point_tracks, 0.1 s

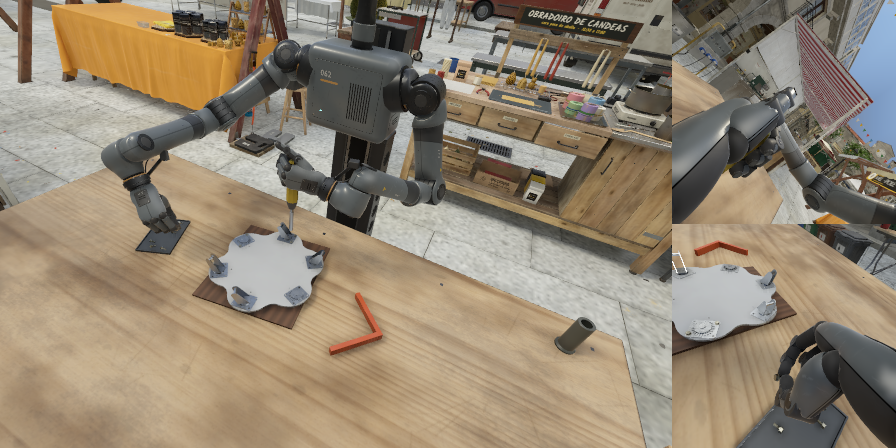R -450 6 912, 23 58 78, 34 71 -62, 0, tips 18 41 107, 25 53 108, 6 44 68, -13 41 61. L -135 -184 851, -51 -69 51, 80 -17 57, 0, tips 70 -93 79, 24 -38 72, 6 -38 71, -13 -34 66. Camera 690, 11 -77 -63
0: (146.0, 197.9, 0.818)
1: (175.3, 222.5, 0.919)
2: (175.5, 227.6, 0.906)
3: (0.018, 0.041, 0.107)
4: (0.025, 0.053, 0.108)
5: (0.006, 0.044, 0.068)
6: (-0.013, 0.041, 0.061)
10: (304.7, 181.3, 0.789)
11: (286.9, 152.7, 0.856)
12: (280.1, 153.1, 0.845)
13: (0.070, -0.093, 0.079)
14: (0.024, -0.038, 0.072)
15: (0.006, -0.038, 0.071)
16: (-0.013, -0.034, 0.066)

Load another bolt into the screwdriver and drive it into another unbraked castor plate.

0: (149.1, 200.2, 0.818)
1: (185.6, 220.3, 0.917)
2: (185.2, 225.8, 0.905)
3: (0.018, 0.043, 0.106)
4: (0.025, 0.051, 0.107)
10: (293.0, 166.6, 0.757)
11: (278.3, 137.8, 0.827)
12: (270.9, 137.7, 0.817)
13: (0.067, -0.095, 0.079)
14: (0.024, -0.039, 0.068)
15: (0.006, -0.040, 0.065)
16: (-0.013, -0.037, 0.062)
